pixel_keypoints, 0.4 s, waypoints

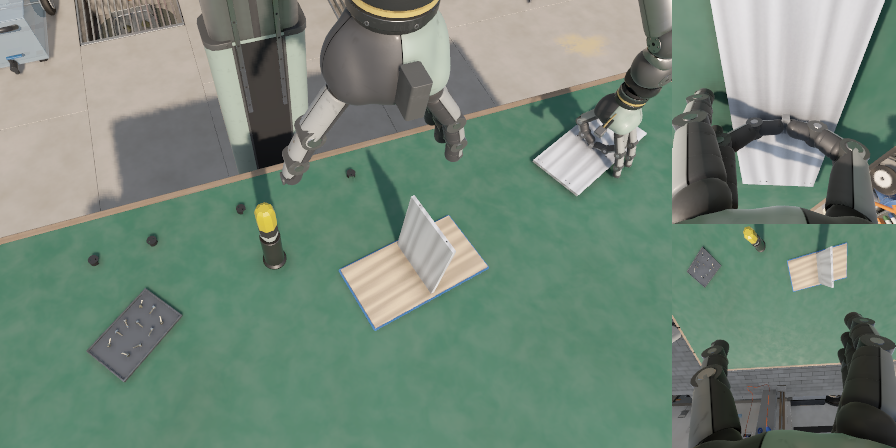R 32 -68 430, -2 49 87, 94 -28 18, 126, tips 0 -75 145, 23 74 147, 0 74 147, -23 74 147. L 595 -182 1097, -2 49 87, -65 -67 36, 2, tips 0 12 128, 23 -82 144, 0 -8 130, -23 -81 144. Base. Camera 1634, 2 -49 -87

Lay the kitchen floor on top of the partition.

R549224500 L787319484755371485761378487t500495498i500502501m500508496r500504501
